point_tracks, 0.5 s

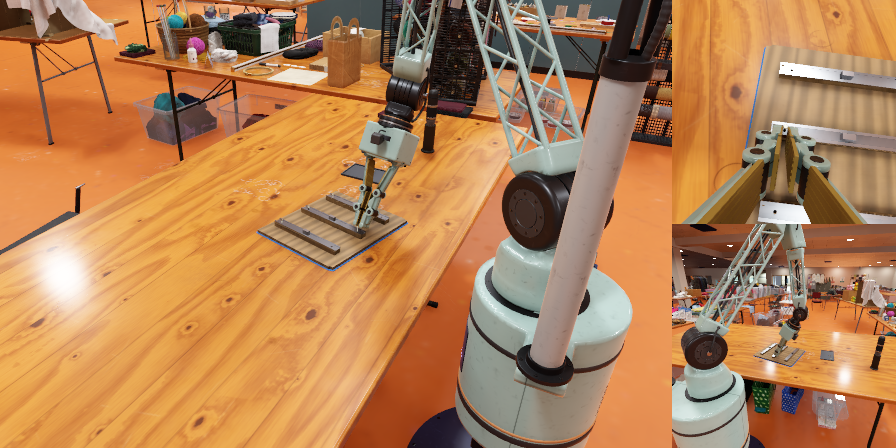R 70 -14 1379, -31 94 13, -74 -33 58, 6. Base. Camera 728, 1 -87 -50
0: (377.4, 173.2, 1.363)
1: (366.1, 219.3, 1.372)
2: (358.4, 216.0, 1.387)
base: (0.000, 0.000, 0.000)

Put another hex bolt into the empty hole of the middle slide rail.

0: (377.5, 172.3, 1.362)
1: (365.3, 218.1, 1.372)
2: (359.3, 215.5, 1.384)
